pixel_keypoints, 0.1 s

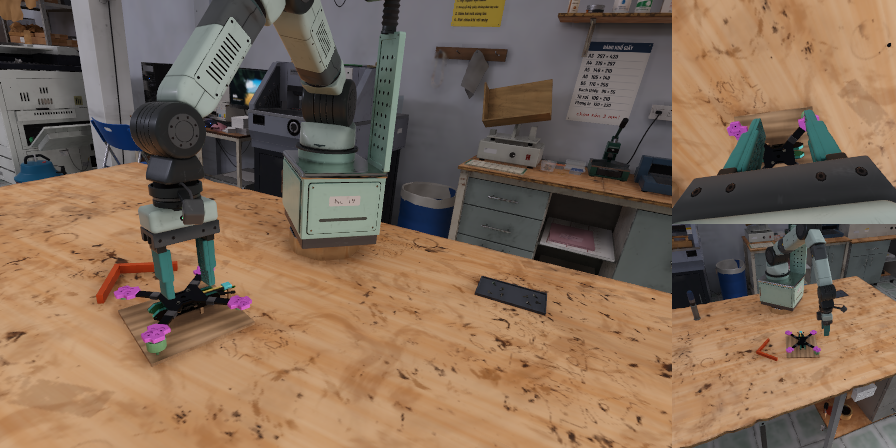R -222 87 589, 0 95 31, -72 22 -66, 52. Camera 1220, 7 -93 -37

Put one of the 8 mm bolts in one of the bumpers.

R366436490400544487357566484
